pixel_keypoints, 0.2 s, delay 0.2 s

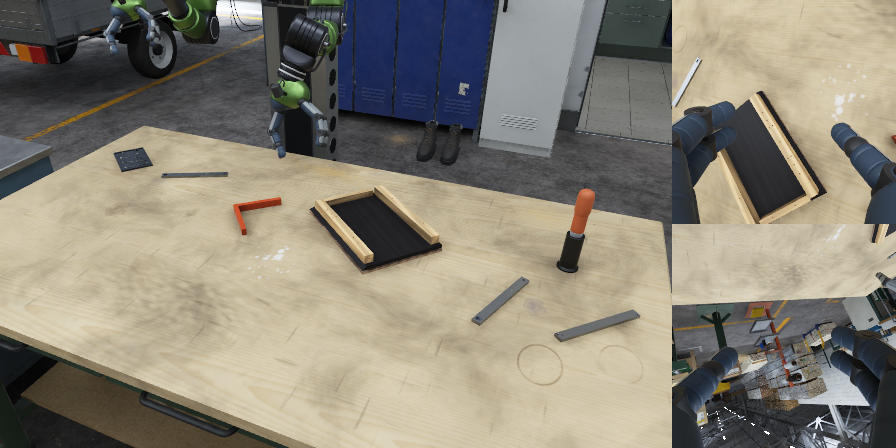R -503 -447 1361, 22 92 -33, 96 -26 -6, 79, tips 0 -49 146, 12 48 147, -12 48 146. L -78 -174 1216, 21 98 2, -90 19 38, 81, tips 0 50 146, 12 -49 146, -12 -49 147. Base. Camera 764, 0 -85 -53

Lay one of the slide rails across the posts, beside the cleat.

R293187502276249494311216475t500495500i500506500m500506500 L437311517428398511463375487t500505500i500494500m500494500
